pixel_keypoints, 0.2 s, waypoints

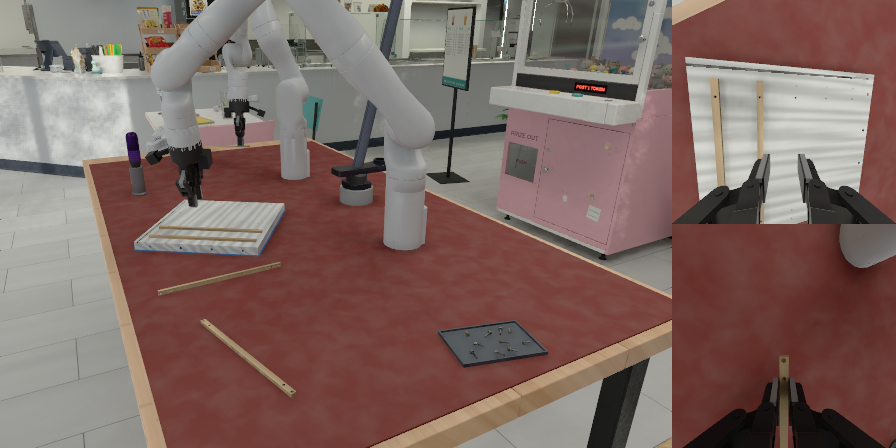R -355 -311 1870, 1 99 17, 5 17 -98, 8. L -346 -73 1230, -1 80 60, 8 -60 80, 30. Camera 489, 0 -93 -36

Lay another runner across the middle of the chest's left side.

R397323479397373464398372470 L342386479357423498352447509
